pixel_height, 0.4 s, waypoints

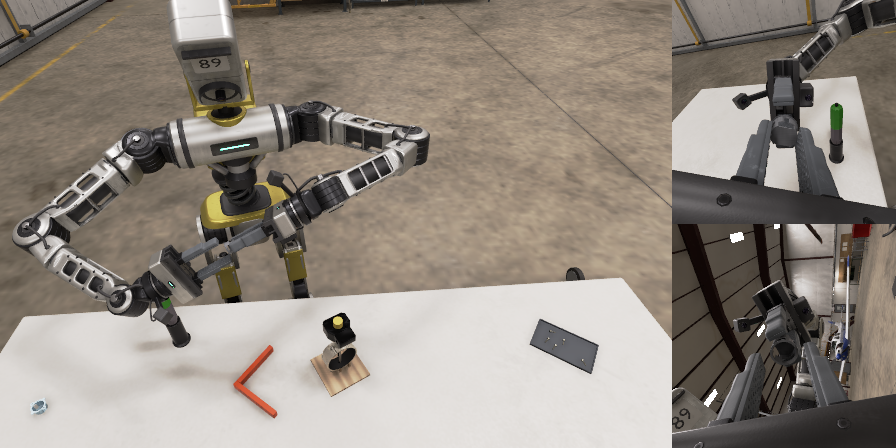R -252 562 568, 89 -34 30, 37 92 -7, 38. L -214 548 581, -89 34 -30, -15 42 90, 24. Base. Camera 944, -2 65 76, 100 3 0

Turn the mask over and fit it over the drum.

R203257377492509516500 L244247385502501489476 B500500500
